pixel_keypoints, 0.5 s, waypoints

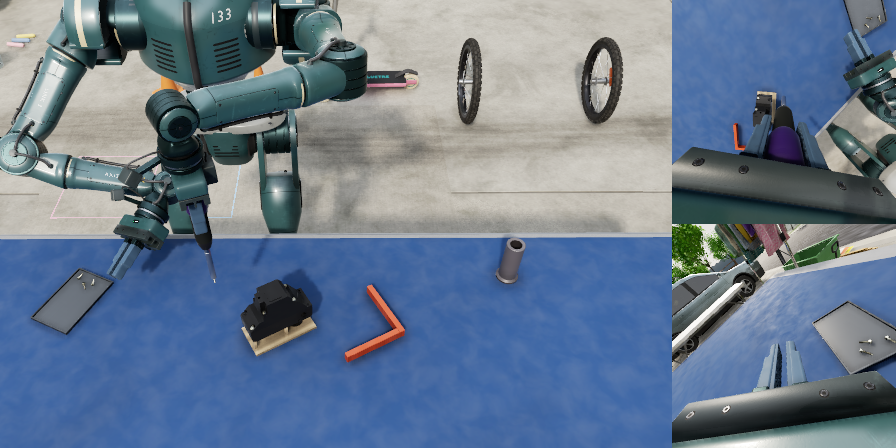R -445 97 1222, -41 84 -36, -79 -12 60, 9. L -234 -10 1017, 1 70 71, -36 -66 66, 35. Base. Camera 1035, -1 -69 -72

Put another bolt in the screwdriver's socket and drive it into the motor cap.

R307499484276577500272570510 L393420497401496486406506509
